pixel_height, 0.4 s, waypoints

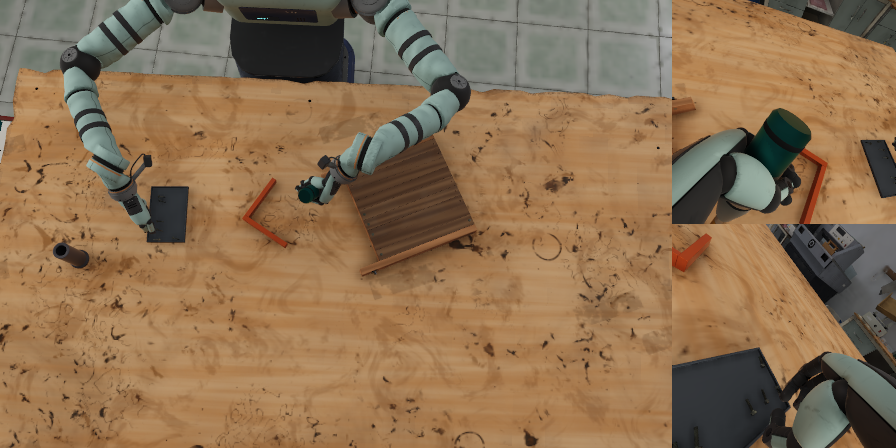R -454 1431 376, 1 100 0, 37 0 -93, 4, tips 15 27 90, 15 51 92, 6 36 62. L -75 1298 422, -82 49 31, -8 -63 77, 0, tips 12 -43 100, 19 -40 102, 4 -31 96. Base. Camera 1466, 1 97 25, 100 -1 0

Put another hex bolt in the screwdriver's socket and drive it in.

R149220036t500500501i500500500m500500500 L301187148497508498500t504491497i498510495m500501499
